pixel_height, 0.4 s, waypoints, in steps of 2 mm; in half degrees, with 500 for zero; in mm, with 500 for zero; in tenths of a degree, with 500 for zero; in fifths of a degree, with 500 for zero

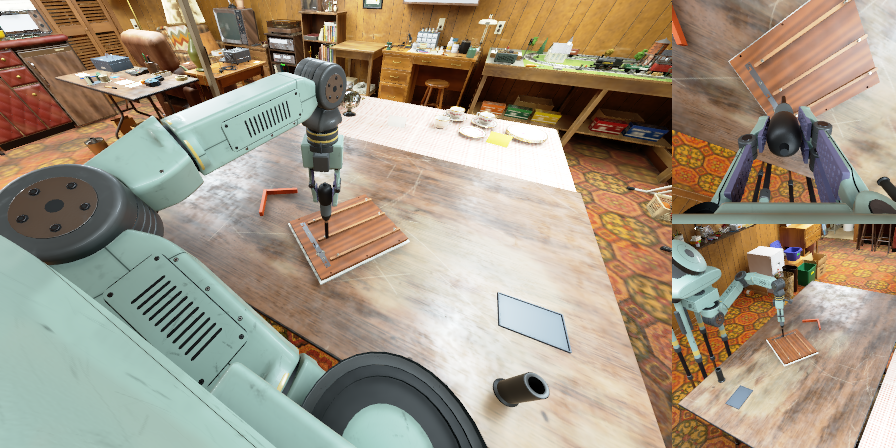R -27 364 437, 0 100 0, 100 0 -6, 36. Base. Head 28 47. Camera 1338, 0 73 68, 100 0 0

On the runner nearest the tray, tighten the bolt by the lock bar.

R335209489500500500464 B500500500 E500500
